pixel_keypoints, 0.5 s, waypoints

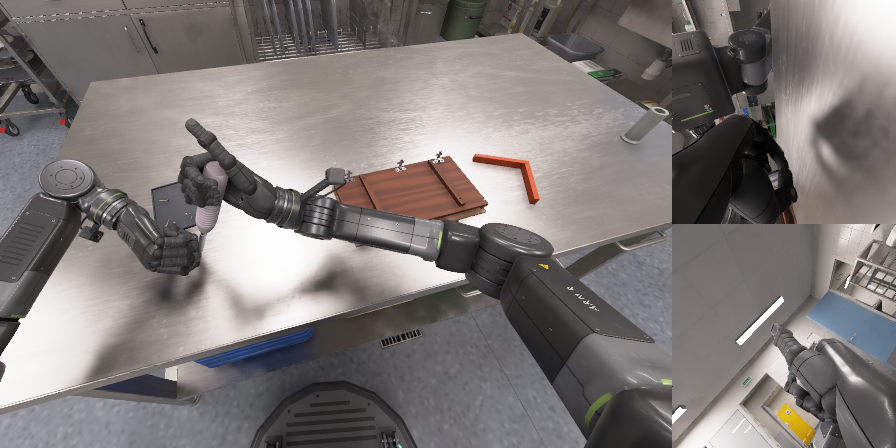R -198 -42 330, -58 32 -75, -57 -81 10, 0, tips 67 94 80, 21 38 72, 5 33 67, -11 30 63, -28 40 72. L -252 54 525, 77 13 63, -32 -77 55, 0, tips 19 -39 107, 19 -52 108, 7 -44 68, -10 -42 60, -22 -40 55. Base. Camera 490, 1 -58 -81

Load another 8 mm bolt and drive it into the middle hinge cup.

R416416492339451489330431490t497501500i500501495m500503494r499503495l500500497 L290534499367532502368549496t500498500i501503497m500500500r500500500l501500501 B500500500
